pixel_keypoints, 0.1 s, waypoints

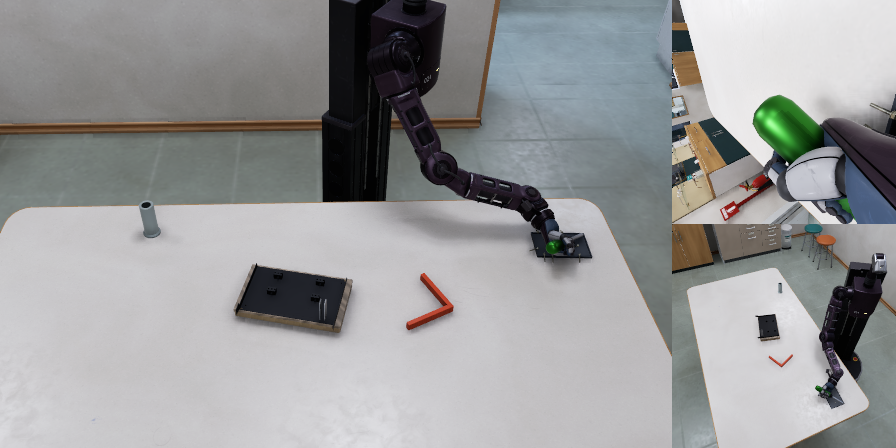R 626 63 1820, 71 19 -68, -12 98 16, 0, tips 30 54 86, 17 30 59, 5 29 59, -8 25 55, -18 24 54. Base. Camera 1328, 1 -75 -66

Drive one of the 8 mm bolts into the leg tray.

R699518497741526497740538497t499509495i500508482m500509487r499511490l500509484 B500500500
